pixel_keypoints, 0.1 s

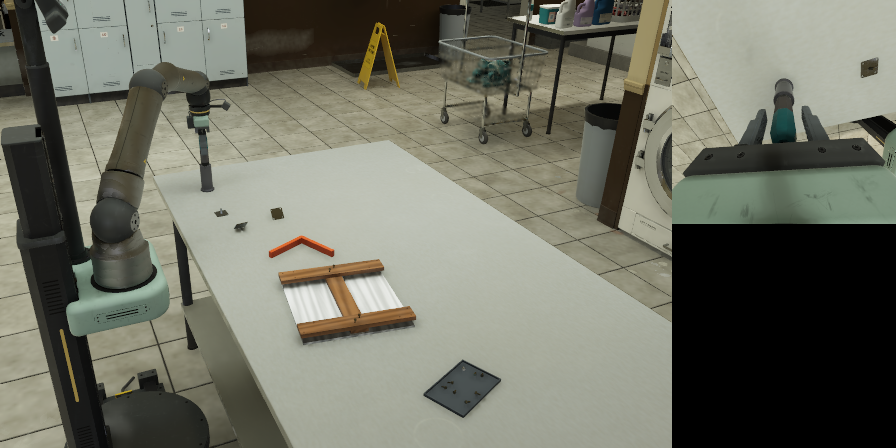R -447 -255 2192, 0 89 46, 24 44 -86, 50. Base. Camera 919, 0 -89 -45

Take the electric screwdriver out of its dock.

R364338501
